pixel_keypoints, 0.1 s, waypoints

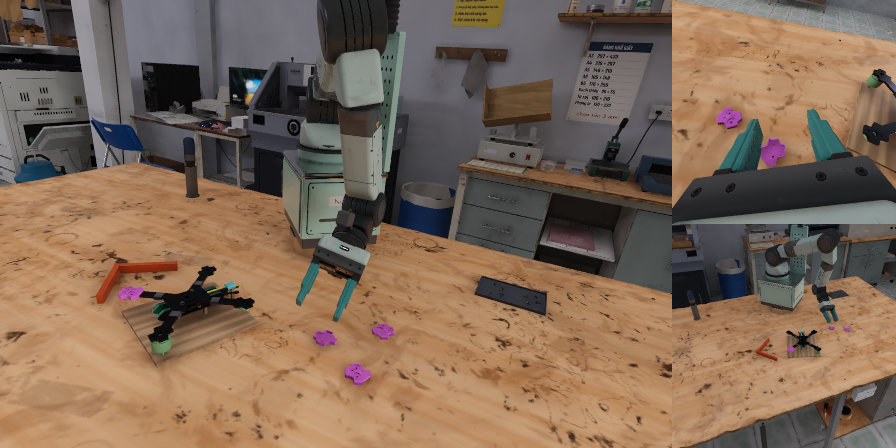R -28 141 678, -38 78 -49, -92 -38 10, 58. Camera 1220, 7 -93 -37

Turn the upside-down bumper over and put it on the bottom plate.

R511545522507637505466614518
